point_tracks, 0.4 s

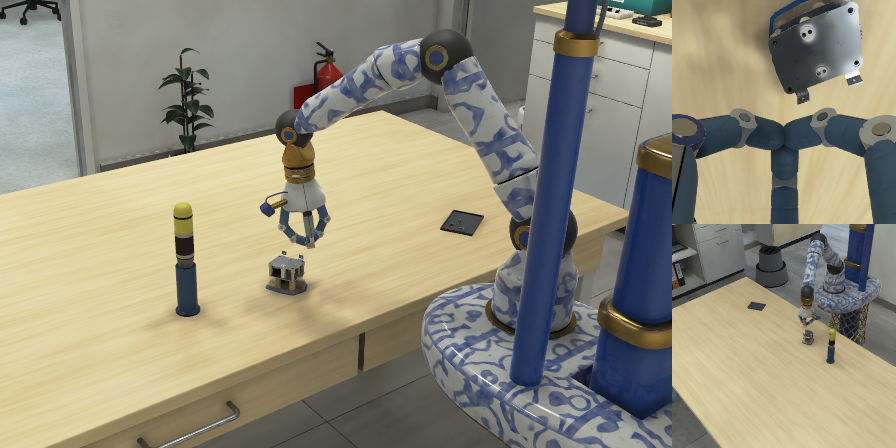R -56 42 1739, 9 89 45, -22 -42 88, 0, tips 0 -8 132, 7 4 133, -6 4 132. Base. Camera 884, 3 -90 -43
0: (301.0, 190.2, 1.685)
1: (308.4, 245.9, 1.730)
2: (306.5, 241.5, 1.748)
3: (0.000, -0.008, 0.132)
4: (0.007, 0.004, 0.133)
5: (-0.006, 0.004, 0.132)
base: (0.000, 0.000, 0.000)

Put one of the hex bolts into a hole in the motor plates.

0: (294.6, 199.8, 1.683)
1: (302.9, 255.3, 1.729)
2: (301.2, 250.8, 1.746)
3: (0.000, 0.000, 0.126)
4: (-0.004, -0.004, 0.123)
5: (0.005, -0.002, 0.123)
